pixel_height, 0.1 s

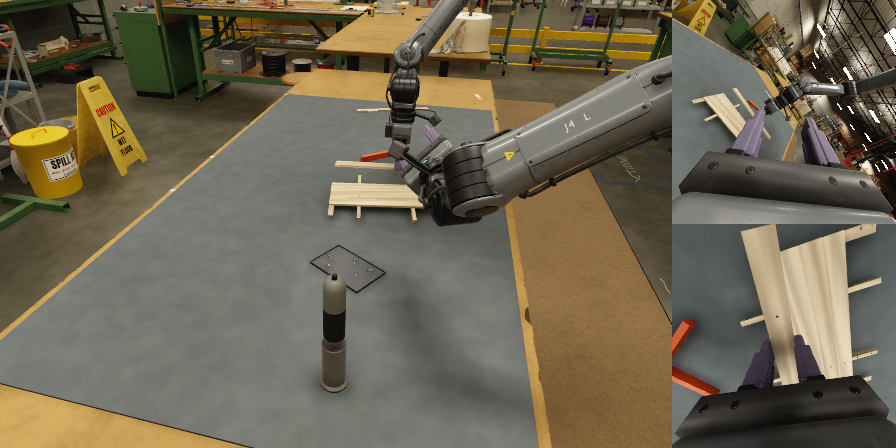R 186 539 1161, 1 100 -8, -16 -8 -98, 30. L 151 320 769, -12 0 99, 70 -71 9, 52. Base. Camera 626, 0 54 84, 100 -1 0

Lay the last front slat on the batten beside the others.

R396165088497457503497 L416144307
